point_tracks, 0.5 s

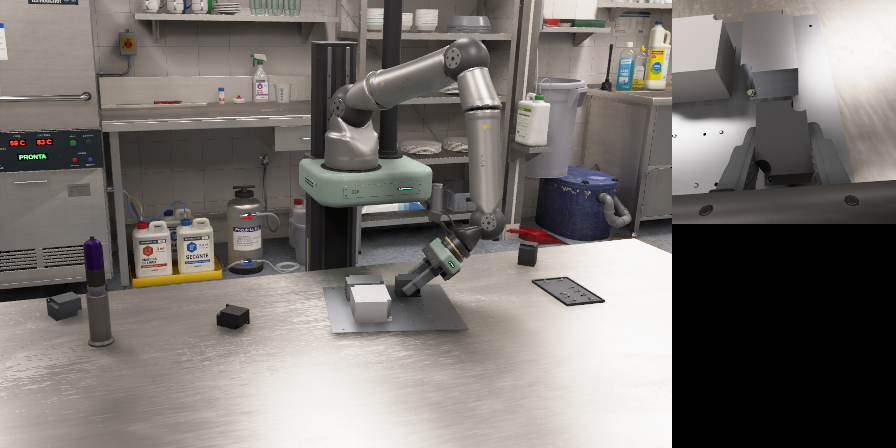R 158 136 1527, -77 62 11, -10 -28 95, 37. Base. Camera 595, 2 -96 -29
0: (448.8, 250.9, 1.514)
1: (408.6, 289.3, 1.500)
2: (403.6, 279.8, 1.554)
base: (0.000, 0.000, 0.000)

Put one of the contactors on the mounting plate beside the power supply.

0: (448.8, 251.4, 1.514)
1: (409.1, 290.8, 1.494)
2: (403.0, 279.3, 1.560)
